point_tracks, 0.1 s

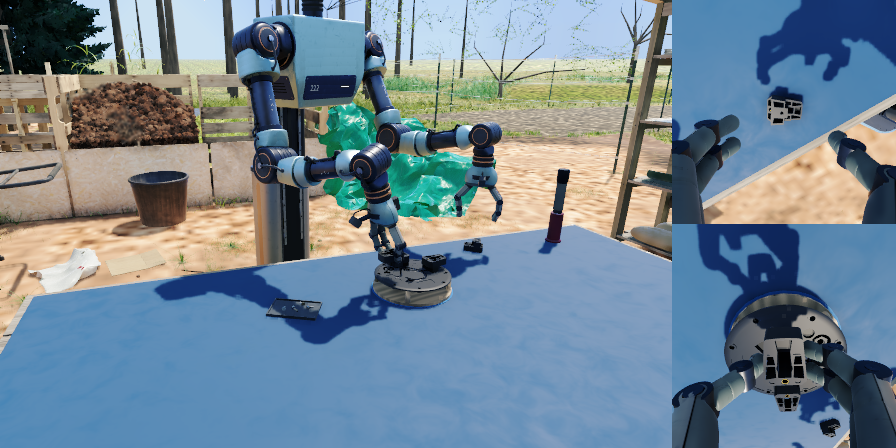R 133 70 1115, 24 87 43, -46 -28 84, 32, tips 0 -24 145, 12 24 146, -12 26 146. L 421 -30 1389, -1 95 32, -95 -10 28, 83, tips 0 51 145, 12 -49 147, -12 -49 146. Base. Camera 1289, 0 -95 -32
0: (380.5, 207.9, 1.064)
1: (396.8, 255.9, 1.093)
2: (384.7, 248.7, 1.137)
3: (0.000, -0.024, 0.145)
4: (0.012, 0.024, 0.146)
5: (-0.012, 0.026, 0.146)
10: (480.4, 173.6, 1.350)
11: (458.4, 211.3, 1.403)
12: (494.3, 214.7, 1.374)
13: (0.000, 0.051, 0.145)
14: (0.012, -0.049, 0.147)
15: (-0.012, -0.049, 0.146)
base: (0.000, 0.000, 0.000)

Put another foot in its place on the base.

0: (380.9, 213.5, 1.069)
1: (394.8, 260.2, 1.104)
2: (386.2, 254.9, 1.135)
3: (0.000, -0.002, 0.137)
4: (0.012, 0.005, 0.140)
5: (-0.012, 0.004, 0.138)
10: (480.4, 173.6, 1.350)
11: (458.3, 211.4, 1.403)
12: (494.4, 214.7, 1.374)
14: (0.012, -0.050, 0.146)
15: (-0.012, -0.050, 0.146)
